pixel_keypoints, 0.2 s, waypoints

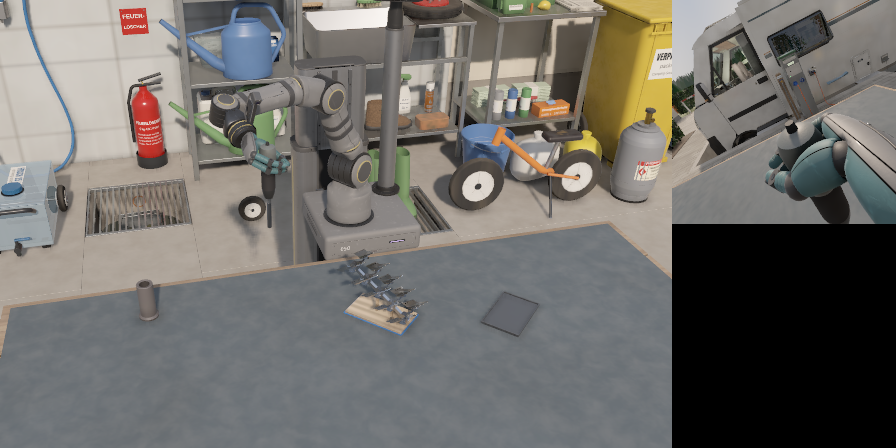R -112 -126 1513, 90 43 -1, -28 56 -78, 0, tips 13 31 104, 18 45 104, 4 41 104. Base. Camera 1843, 1 -86 -52

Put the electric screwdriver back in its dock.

R398374500449408500446415500t501504499i500497498m500499499 B487439499
